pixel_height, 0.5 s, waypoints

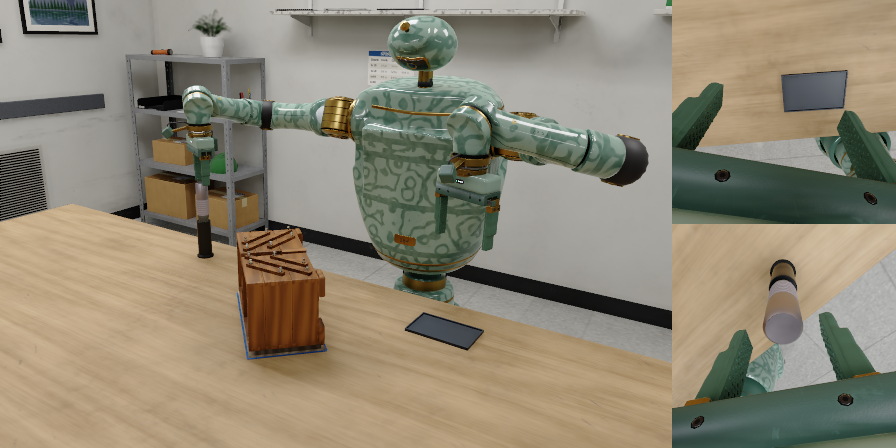R -368 395 1565, 0 100 0, -48 0 88, 59. L 243 353 1006, 0 100 1, -63 0 78, 100. Base. Camera 626, 1 32 95, 100 -2 0

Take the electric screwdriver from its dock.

R203202161500500500490 L462234273 B500500500
